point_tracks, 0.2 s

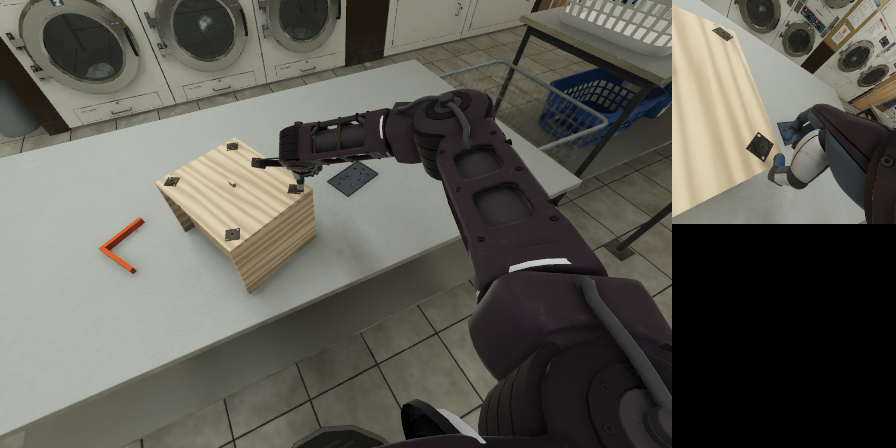R -78 -96 740, -4 62 78, 6 -78 62, 11, tips 14 22 90, 15 56 91, 6 36 62, -8 34 55, -18 33 50. Base. Head -26 51. Camera 735, 0 -62 -78
0: (298.9, 139.0, 0.646)
1: (300.8, 186.4, 0.730)
2: (302.5, 177.0, 0.750)
3: (0.014, 0.022, 0.090)
4: (0.015, 0.056, 0.091)
5: (0.006, 0.036, 0.062)
6: (-0.008, 0.034, 0.055)
7: (-0.018, 0.033, 0.050)
base: (0.000, 0.000, 0.000)
head: (-0.450, 0.897)

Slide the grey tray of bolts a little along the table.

0: (298.4, 134.5, 0.638)
1: (300.3, 183.1, 0.722)
2: (302.1, 173.4, 0.742)
6: (-0.008, 0.034, 0.054)
7: (-0.018, 0.033, 0.049)
head: (-0.448, 0.897)
